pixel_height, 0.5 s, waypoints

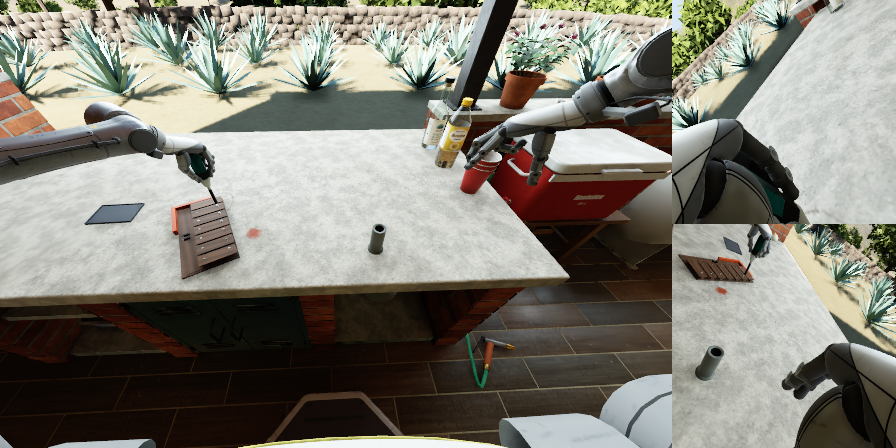R 357 271 419, 0 100 0, -79 0 61, 104, tips 9 -10 133, 26 112 135, 7 112 136, -11 43 71. L -410 395 590, -3 100 9, -50 6 -86, 22, tips 16 -32 133, 25 -67 135, 6 -75 136, -12 -65 131. Base. Camera 552, 0 72 69, 100 0 0

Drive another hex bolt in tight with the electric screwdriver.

R499171281500500500499t500500501i500500500m500500500r500500499 L203175156499500499485t502475491i499510496m500516494r501504499 B500500500
